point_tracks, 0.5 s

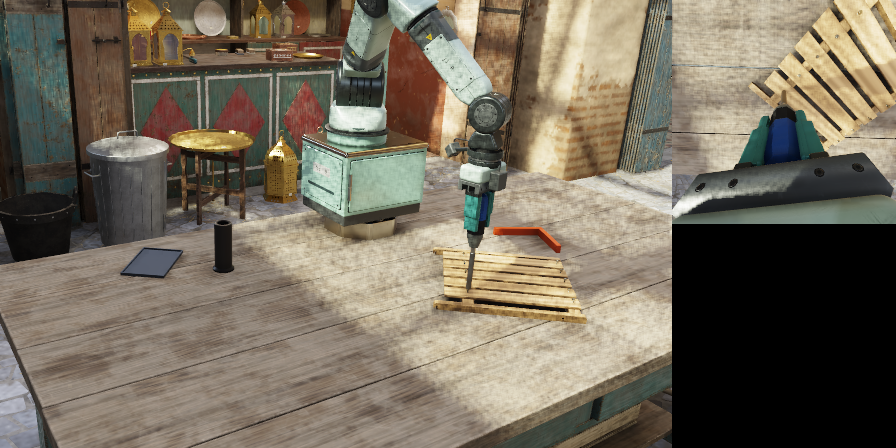R 284 -3 1402, -4 94 34, 69 -22 69, 32. Camera 645, 4 -94 -35
0: (482.9, 163.7, 1.361)
1: (468.8, 224.1, 1.384)
2: (483.0, 218.5, 1.420)

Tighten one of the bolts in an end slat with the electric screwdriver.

0: (482.1, 166.9, 1.363)
1: (469.3, 226.6, 1.389)
2: (480.9, 222.0, 1.418)
